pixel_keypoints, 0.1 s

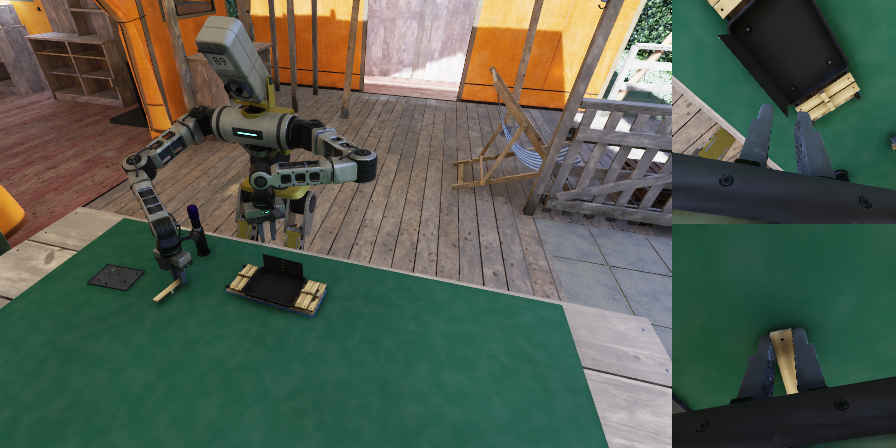R -517 182 1152, -3 81 59, 90 28 -34, 18. L -209 40 1065, -2 81 58, -93 20 -30, 22. Base. Camera 852, 2 -81 -59

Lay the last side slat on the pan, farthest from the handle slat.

R335538498342577496347581501 L427467500424519500437515500 B500500500
